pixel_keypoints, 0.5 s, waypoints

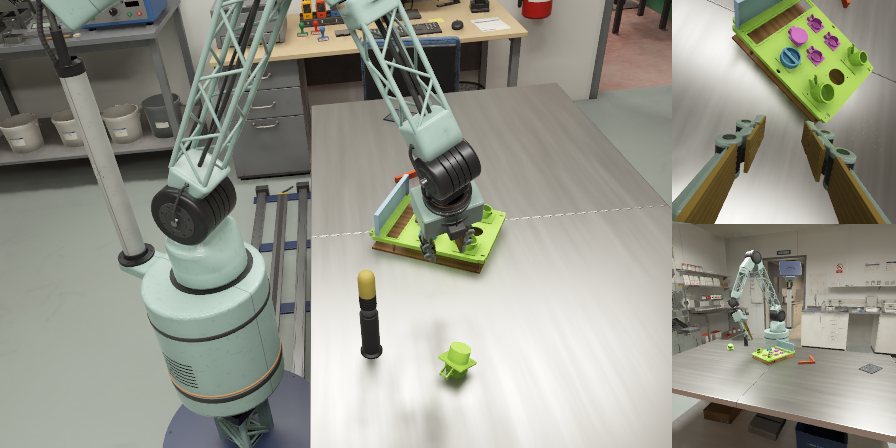R 243 52 1301, 16 44 89, 95 -32 -1, 54. Base. Camera 1708, -9 -82 -57

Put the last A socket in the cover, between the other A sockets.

R594569416591585434626591408
